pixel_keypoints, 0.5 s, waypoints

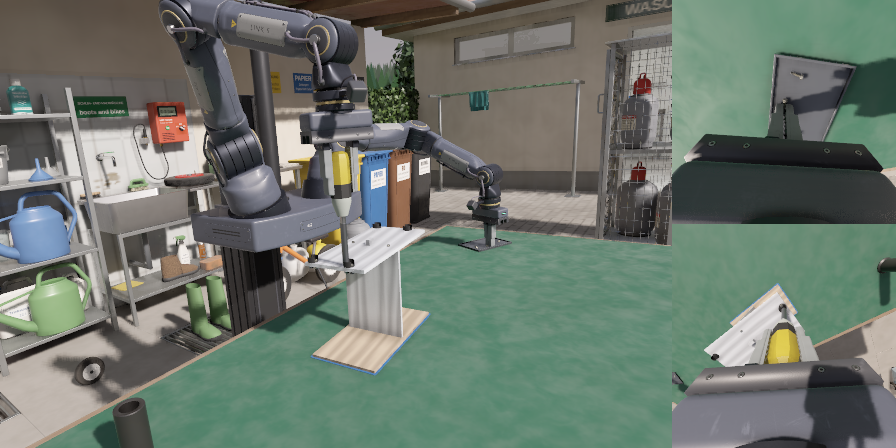R 8 -63 725, 7 97 22, -89 16 -42, 33. L 509 61 1441, 11 96 25, -49 -16 86, 2. Base. Camera 436, -7 -97 -23

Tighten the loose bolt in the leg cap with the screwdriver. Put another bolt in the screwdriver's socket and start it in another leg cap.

R500340503509448494500451513 L651473500650526497654527503
